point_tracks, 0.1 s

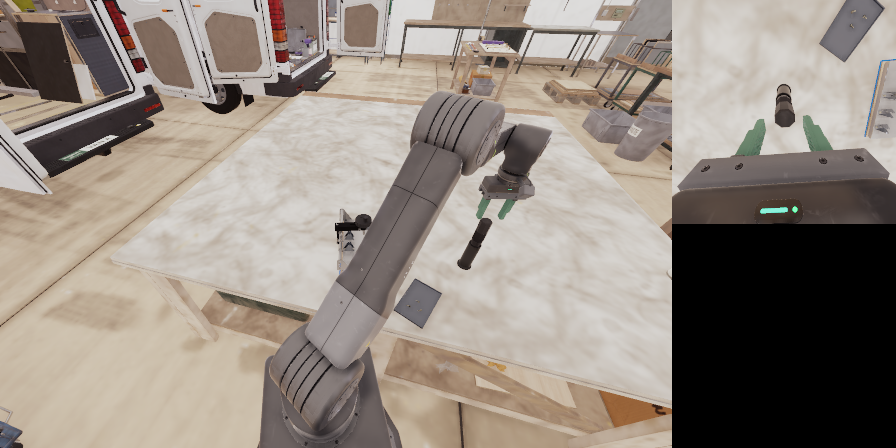R 460 -28 758, 1 73 68, -100 -2 4, 54. Base. Camera 735, 0 -73 -68
0: (508.1, 179.1, 0.676)
1: (502.4, 213.8, 0.756)
2: (477.1, 213.2, 0.759)
base: (0.000, 0.000, 0.000)

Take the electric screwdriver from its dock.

0: (504.1, 186.3, 0.691)
1: (498.9, 219.4, 0.771)
2: (474.0, 218.7, 0.774)
